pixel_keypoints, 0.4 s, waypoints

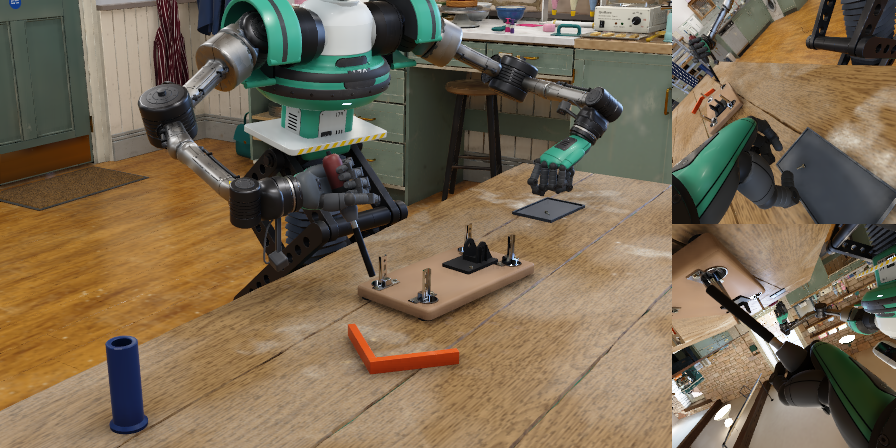R 70 -65 1481, 94 -22 -26, 26 -3 96, 0, tips 35 63 103, 20 37 70, 5 35 70, -9 31 65, -21 30 64. L 459 -59 1949, -3 94 34, 89 -13 44, 18, tips 17 -24 107, 17 -70 108, 6 -43 74, -10 -40 66, -21 -39 60. Base. Camera 594, -1 -95 -31

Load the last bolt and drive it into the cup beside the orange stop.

R474463500540439500543440500t499502499i501507485m501507487r499510489l500510485 L719379498717458498708460500t501494499i501510500m500500500r500500499l500500500 B500500500
